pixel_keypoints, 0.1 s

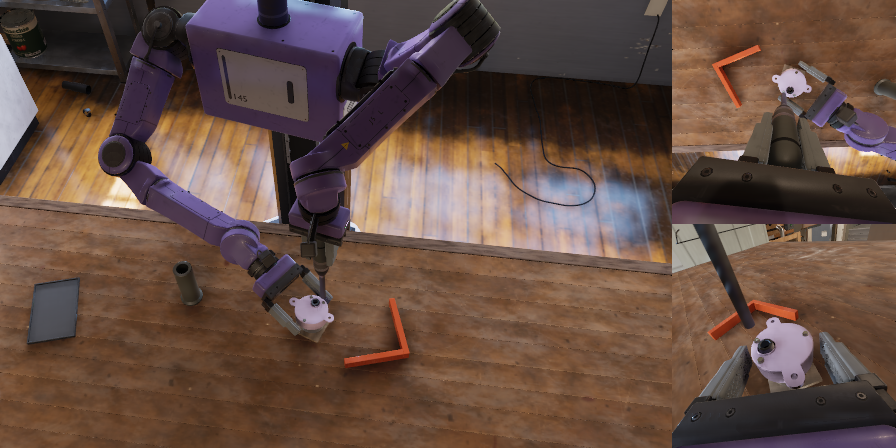R -52 183 1282, 71 69 -11, -65 60 -47, 88. L -27 53 1134, 0 61 79, -94 -28 22, 31. Base. Camera 1923, 0 -62 -79

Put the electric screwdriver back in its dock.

R432569501490604501455656501 L483475492479534489489539495 B500500500
